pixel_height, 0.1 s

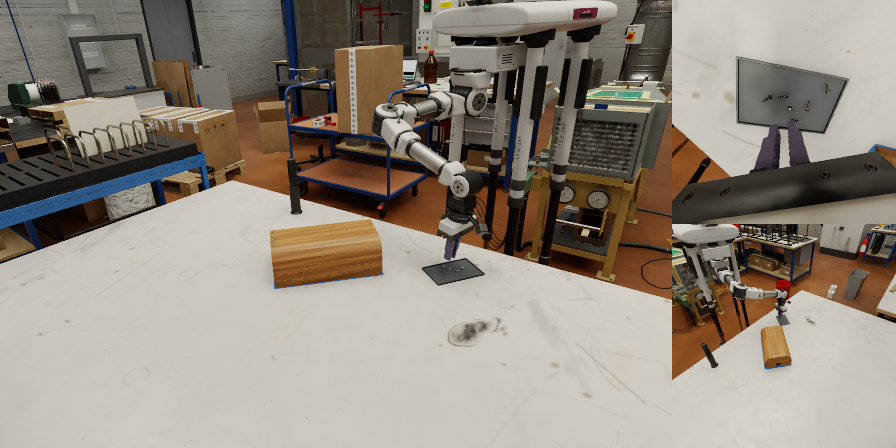R 298 616 1068, -11 99 9, -76 -2 -66, 12. Base. Camera 661, -2 42 90, 100 5 0

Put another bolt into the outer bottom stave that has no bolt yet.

R445255041502473501500
